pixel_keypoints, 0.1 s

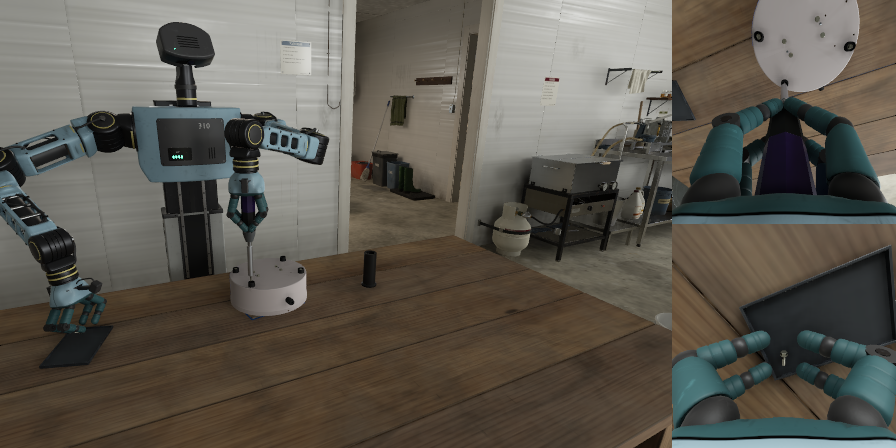R -606 258 955, 17 95 26, -19 29 -94, 23, tips 19 -20 110, 19 20 110, -19 20 109, -19 -20 110. L -215 3 973, -2 95 30, 99 -1 12, 0, tips 20 8 128, 19 -9 129, -19 -6 128, -19 8 129. Base. Camera 1320, 2 -95 -30

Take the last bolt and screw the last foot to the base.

Rt500500500i500500500m500500500r500500500 L410432502416503502408504502t499489494i500521488m500519489r500479488 B500500500
